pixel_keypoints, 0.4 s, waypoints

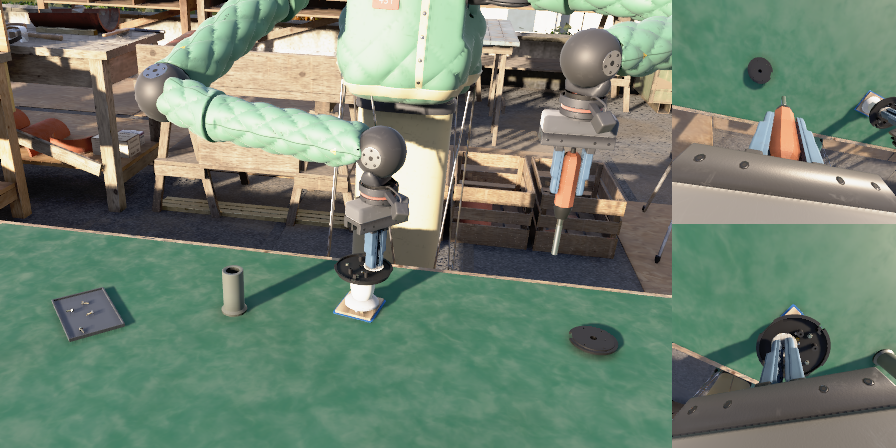R 70 66 1187, -3 91 42, -81 22 -54, 5. L 382 -63 1068, -2 91 42, -98 -10 16, 29. Base. Camera 668, 3 -91 -42

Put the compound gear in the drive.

R541469503543554504531561502 L741335500722440498734442502 B500500500
